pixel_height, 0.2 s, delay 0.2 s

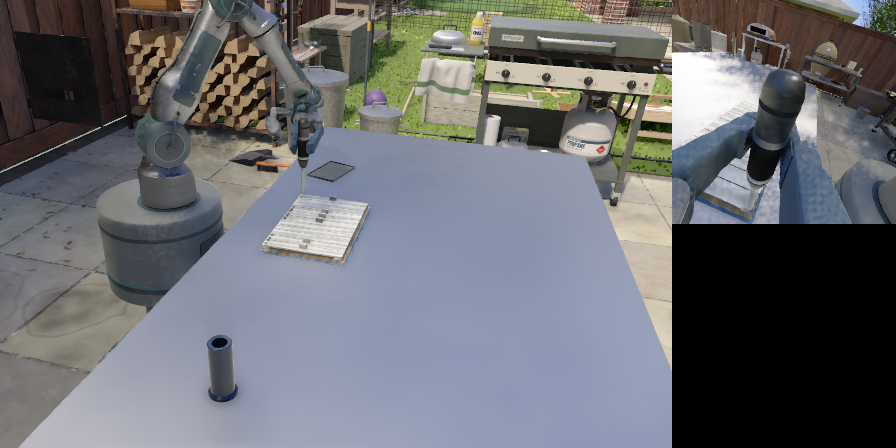R -87 499 1423, -8 27 -96, -100 1 8, 26. Base. Camera 668, 2 45 89, 100 -4 0

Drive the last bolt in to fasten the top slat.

R296148165499500500474
